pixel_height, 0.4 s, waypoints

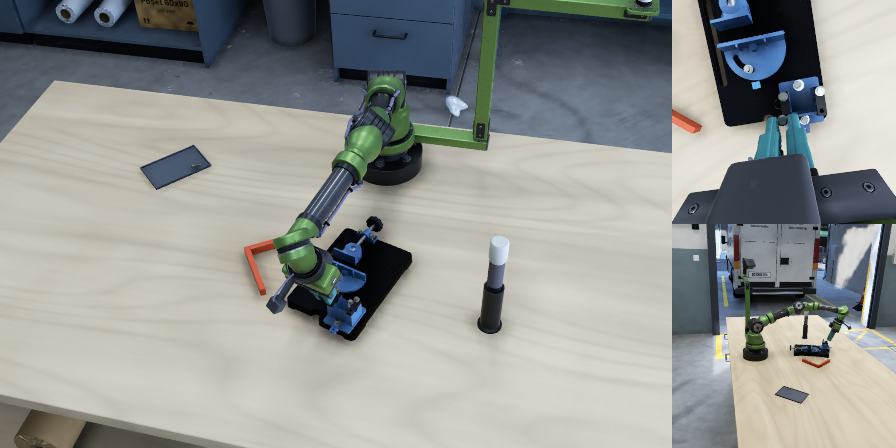R -81 1183 1023, 18 93 32, 85 1 -52, 11. Camera 1287, -4 70 71, 100 5 0

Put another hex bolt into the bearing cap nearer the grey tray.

R326296095500500499489
